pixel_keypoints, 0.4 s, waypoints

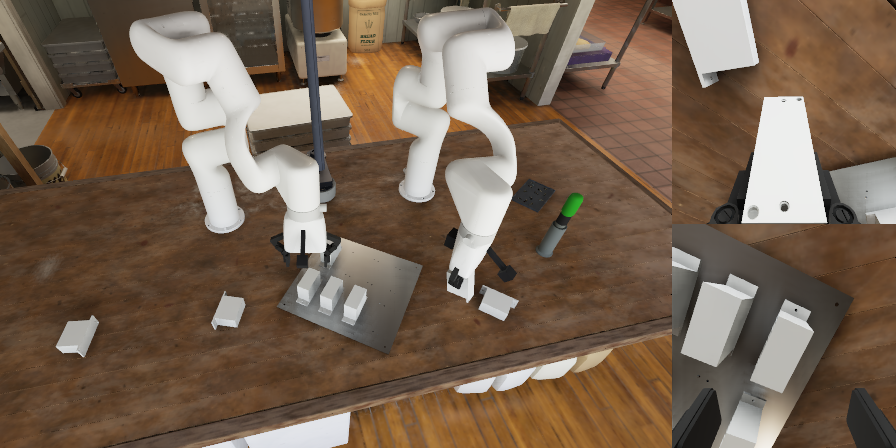R -74 92 961, 0 79 61, -100 -1 0, 89. L 305 125 926, 0 71 71, -65 54 -54, 32. Camera 1624, 0 -70 -71

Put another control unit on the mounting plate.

R463504503476578465438557496 L620535535606586542610578524
